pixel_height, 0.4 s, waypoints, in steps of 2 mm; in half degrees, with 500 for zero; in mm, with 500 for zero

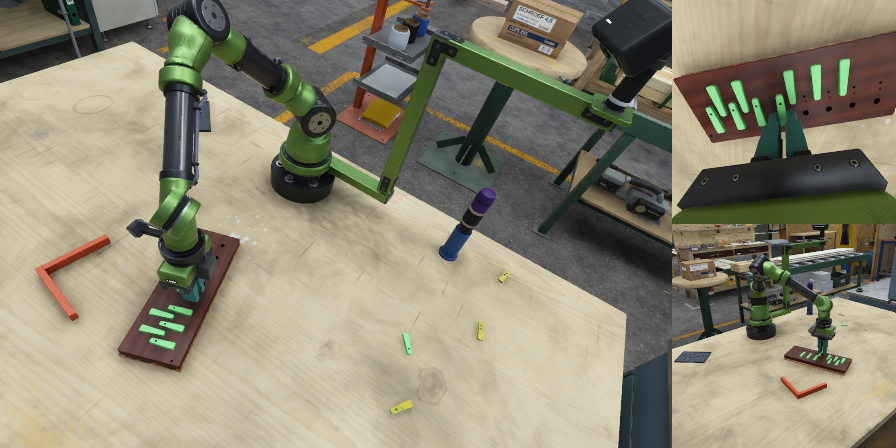R -154 652 367, 1 100 0, 19 -1 98, 11. Camera 1460, 13 74 65, 98 -18 0

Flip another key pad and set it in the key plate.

R193290403500500500497
